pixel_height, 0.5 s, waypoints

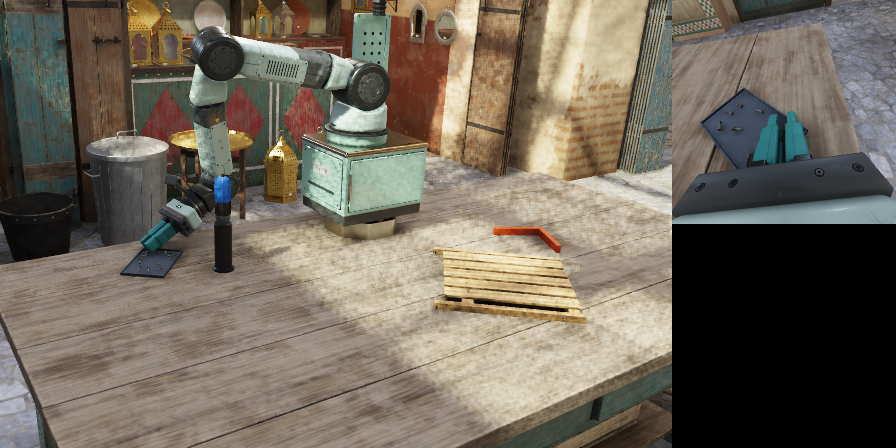R -406 620 1499, -64 50 -58, -67 0 74, 11. Camera 645, 2 35 94, 100 -4 0

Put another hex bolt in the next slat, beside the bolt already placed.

R148245020
